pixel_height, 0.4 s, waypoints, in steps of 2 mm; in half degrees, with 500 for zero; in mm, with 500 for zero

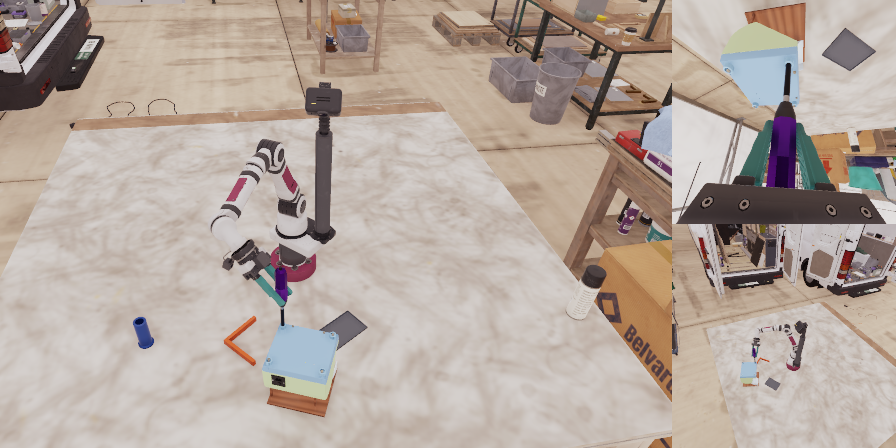R -105 968 898, 64 71 -29, 42 -1 91, 30. Camera 1292, 2 63 78, 100 -3 0

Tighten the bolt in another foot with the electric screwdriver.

R283295163500501499470
